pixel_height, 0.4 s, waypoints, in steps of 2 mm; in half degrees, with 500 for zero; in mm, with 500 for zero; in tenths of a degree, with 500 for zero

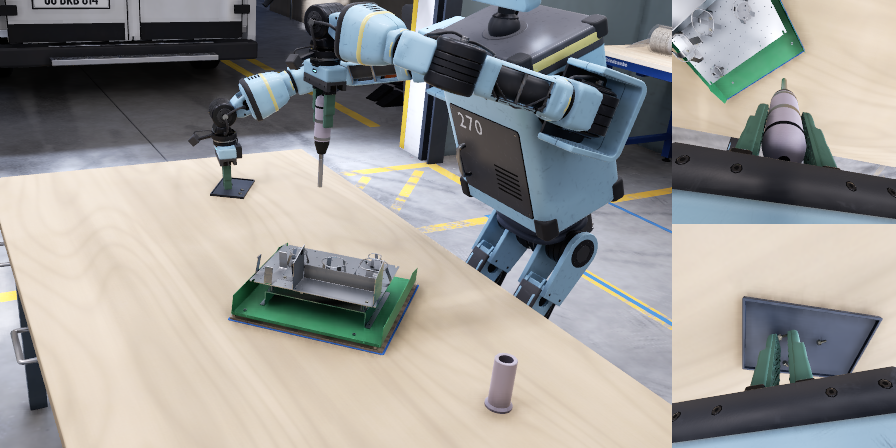R -261 763 2051, 7 100 2, -27 0 96, 11. L -1 439 1612, 2 100 1, -46 0 89, 36. Base. Camera 1546, 2 39 92, 100 -6 0

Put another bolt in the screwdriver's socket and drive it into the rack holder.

R227185388500503500515 L322118554500500500464 B500500500
